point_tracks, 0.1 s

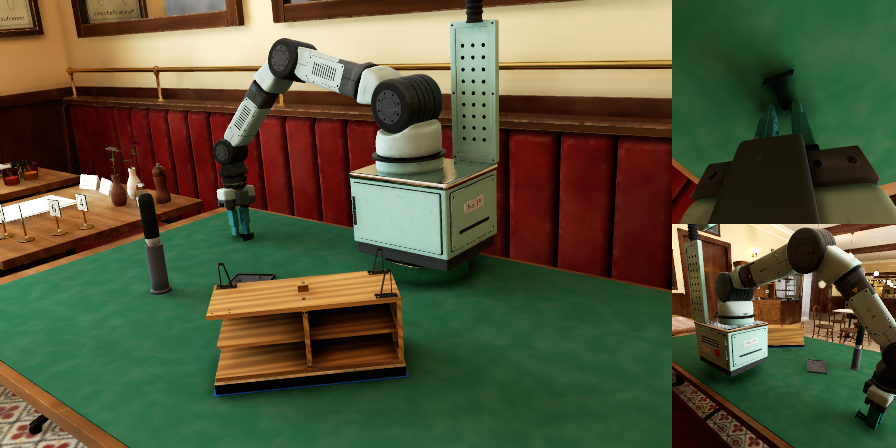R -267 18 1884, 10 98 19, -82 19 -55, 22. Camera 573, -8 -95 -30
0: (234.4, 187.1, 1.862)
1: (246.3, 227.9, 1.896)
2: (233.1, 230.8, 1.873)

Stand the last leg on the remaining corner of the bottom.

0: (234.0, 188.1, 1.864)
1: (245.9, 228.9, 1.898)
2: (232.7, 231.7, 1.875)
